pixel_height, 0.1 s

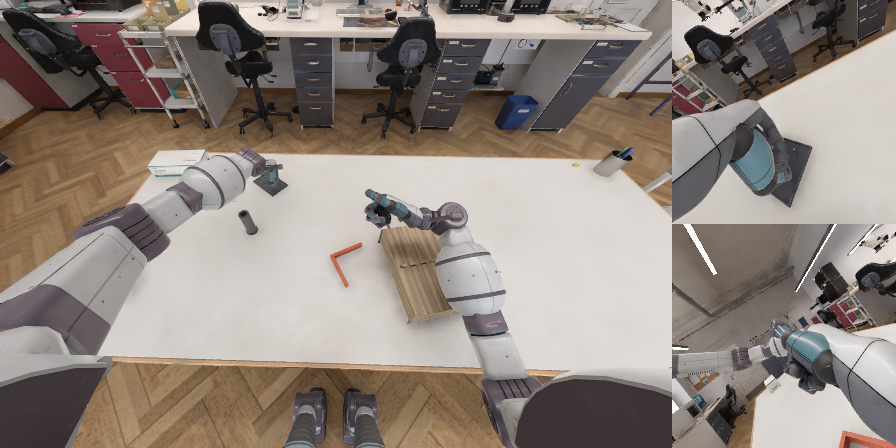R 76 503 352, -82 17 -55, -57 -31 76, 0, tips 86 116 98, 31 48 93, 7 38 76. L -282 743 775, 7 100 1, 10 0 -100, 0, tips 24 -49 133, 28 -65 135, 9 -55 82. Base. Camera 763, 0 81 59, 100 0 0

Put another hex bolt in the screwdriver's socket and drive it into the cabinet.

R363227260501500499500t497502501i500500495m500503496 L278182037506504508500t501497498i501503498m500500501 B500500500
